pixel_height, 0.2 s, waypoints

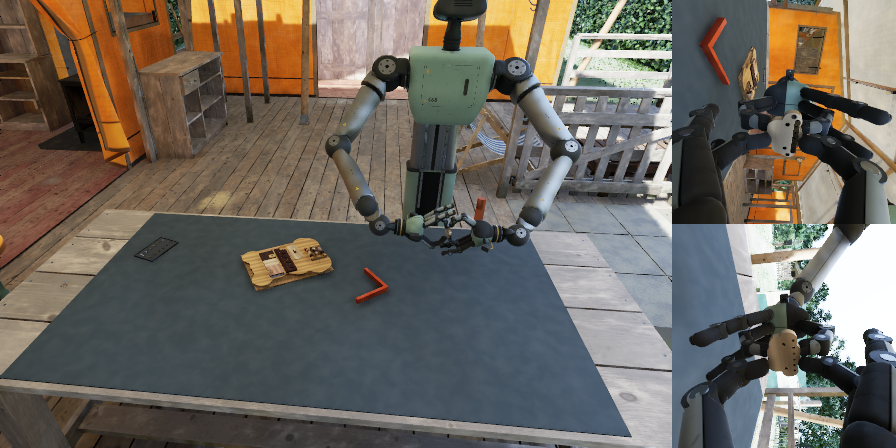R 381 786 1246, 99 5 -13, 5 -100 0, 30, tips 0 -25 129, 23 90 139, 0 23 131, -23 90 139. L 383 786 1256, -99 0 12, 0 -100 0, 28, tips 0 25 129, 23 -78 145, 0 -21 131, -23 -77 145. Base. Camera 987, 0 52 86, 100 0 0

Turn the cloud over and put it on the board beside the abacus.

R447231201500500500485t500509496i500493504m500485493r500495503 L447230201500500500486t500495498i500499500m500509496r500500500 B500500500
